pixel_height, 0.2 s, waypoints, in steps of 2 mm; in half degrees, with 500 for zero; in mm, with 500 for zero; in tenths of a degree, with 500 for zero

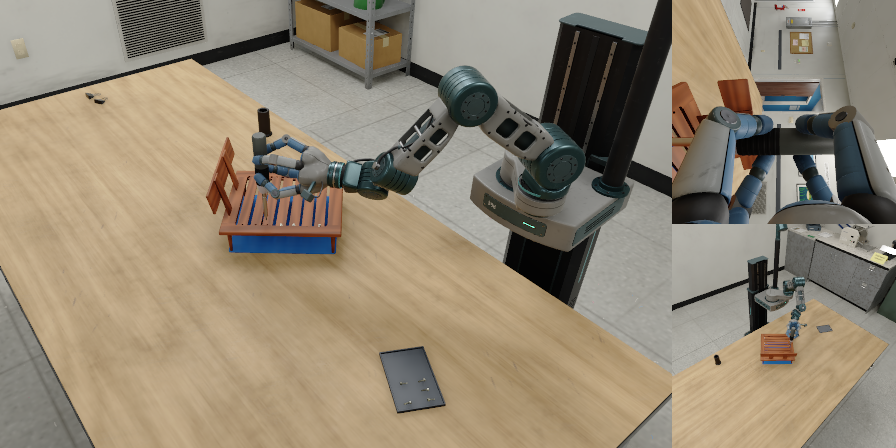R -166 736 1188, -97 -1 25, 18 -71 68, 42, tips 0 -31 156, 32 0 156, 0 30 156, -30 0 156. Base. Camera 1746, 0 61 79, 100 0 0

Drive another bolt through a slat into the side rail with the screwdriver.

R263167501500500500486t498527486i473488487m488472485r540490475 B501500500
